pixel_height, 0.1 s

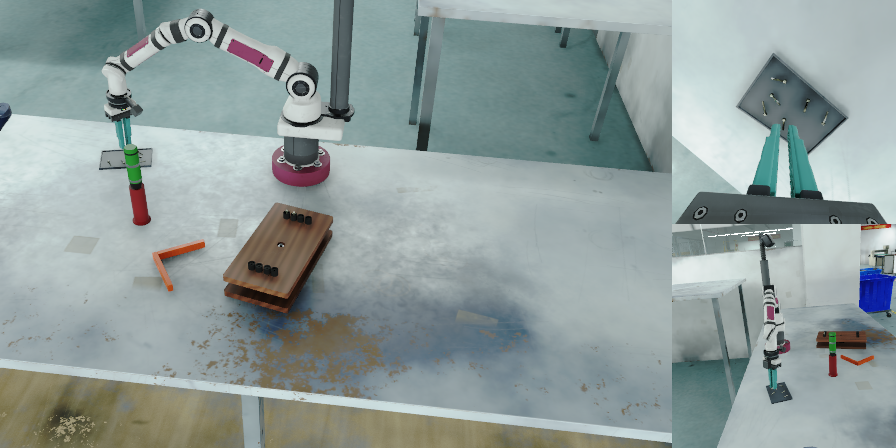R -575 1147 1820, -4 100 5, -73 0 -68, 10. Camera 1191, 2 62 79, 100 -4 0

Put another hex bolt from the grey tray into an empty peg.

R126147030500501500500
